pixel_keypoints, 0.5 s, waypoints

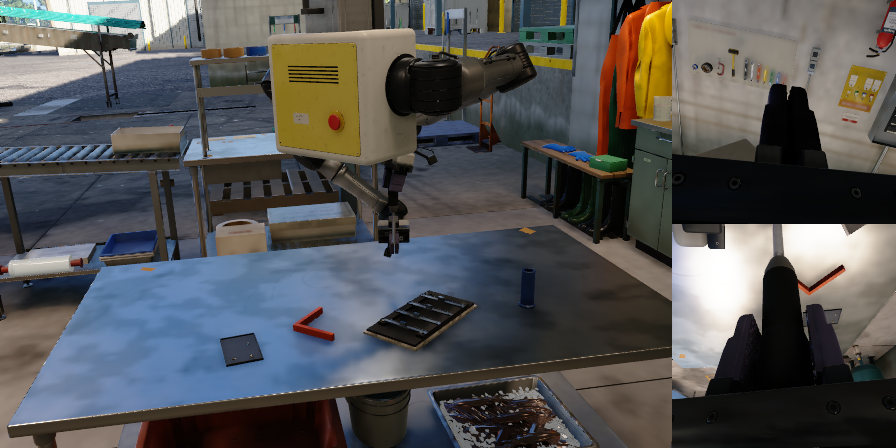R 161 -110 1799, -20 96 21, 36 27 -89, 34. L 174 67 1873, -5 58 -81, 100 -3 -8, 2. Base. Camera 819, -5 -95 -31

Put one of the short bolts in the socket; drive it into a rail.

R564382501554443493556445510 L556503502563532498552533499
